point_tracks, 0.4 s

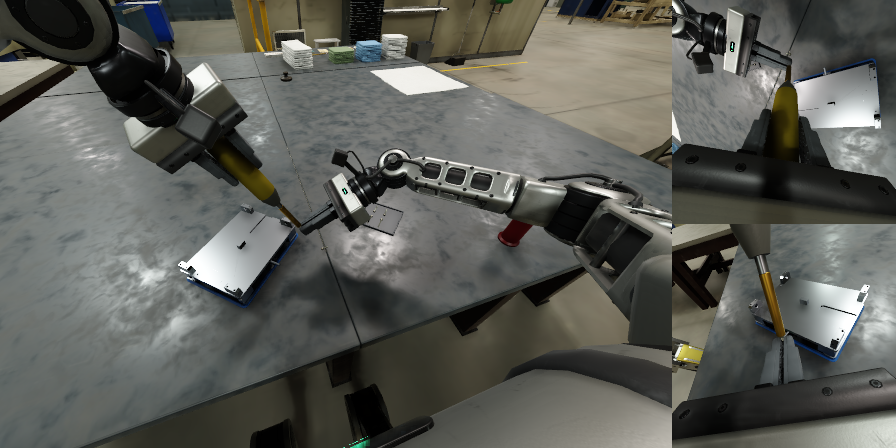R -61 6 480, -83 53 15, -32 -69 65, 2. L -140 -83 347, 25 33 91, -79 61 0, 34. Base. Head -18 47. Camera 457, 0 -68 -73
0: (354.8, 193.6, 0.462)
1: (306.7, 229.7, 0.473)
2: (304.1, 222.2, 0.488)
10: (168.0, 102.4, 0.237)
11: (226.3, 178.1, 0.346)
12: (255.1, 156.1, 0.347)
base: (0.000, 0.000, 0.000)
head: (-0.317, 0.818)

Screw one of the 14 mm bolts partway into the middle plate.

0: (353.3, 191.4, 0.455)
1: (304.5, 228.3, 0.465)
2: (301.7, 219.9, 0.481)
10: (168.2, 103.1, 0.237)
11: (235.9, 171.4, 0.347)
12: (246.6, 163.2, 0.347)
head: (-0.316, 0.818)
